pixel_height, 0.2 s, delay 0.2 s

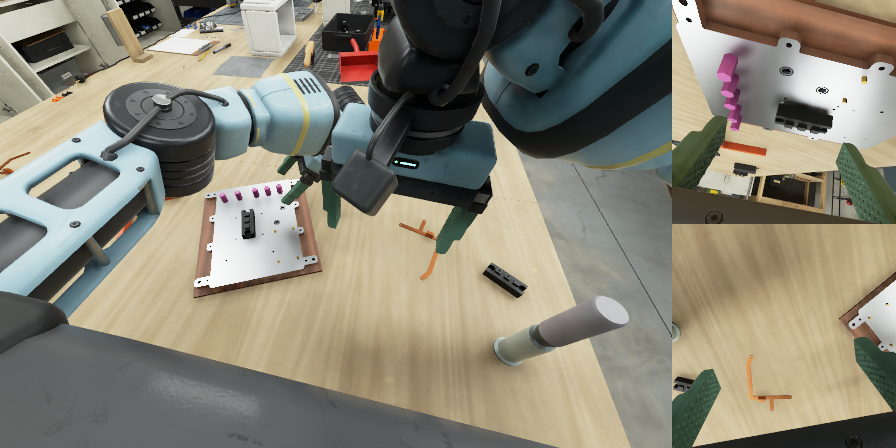R 56 220 166, 0 100 0, -96 0 28, 110. L -116 398 427, -67 73 -15, 23 1 -97, 90. Base. Head 12 52. Camera 504, 0 79 61, 100 0 0

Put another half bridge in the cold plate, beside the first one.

R424200272497554502500 L268182141507500467500 E500500
